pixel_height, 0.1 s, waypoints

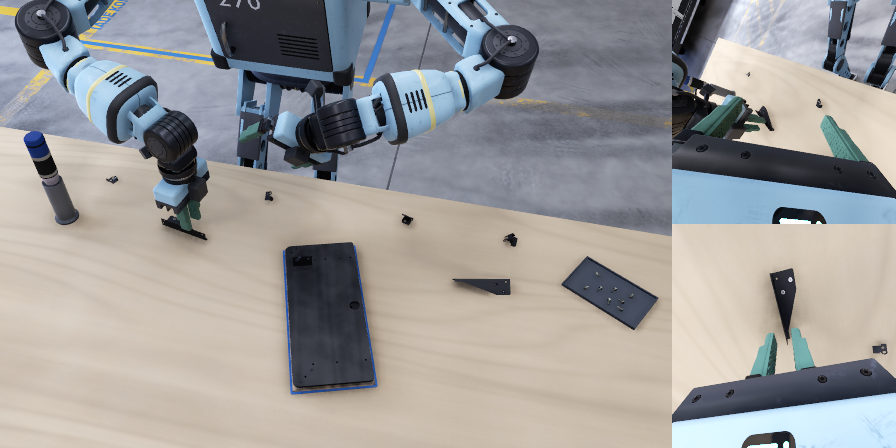R -283 906 877, 0 100 1, 40 -1 92, 22. L -116 774 932, -62 64 46, 76 64 13, 110. Base. Camera 959, 0 72 69, 100 -1 0

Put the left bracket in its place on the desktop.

R191225031500500500500 L271149185500499501500
